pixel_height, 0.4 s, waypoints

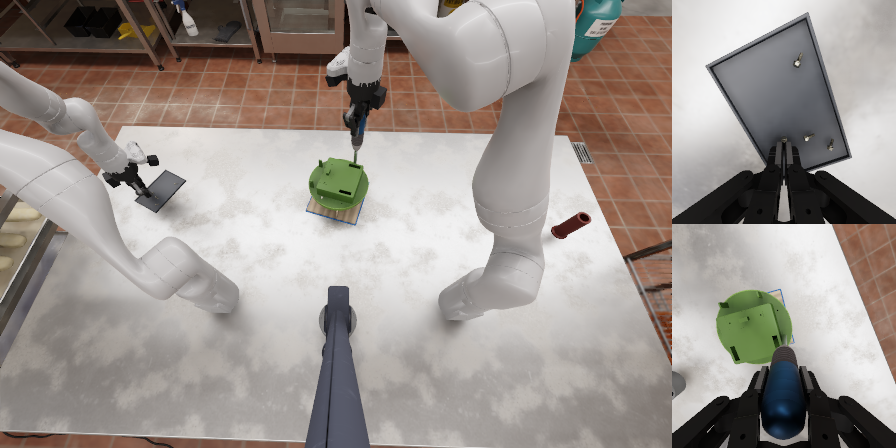R 60 538 561, -1 100 -1, 54 1 84, 34. L -634 777 506, -3 100 -2, 62 0 -79, 1. Camera 805, 0 90 44, 100 0 0

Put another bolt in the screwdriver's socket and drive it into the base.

R358124263500500500466 L143189039500500500499
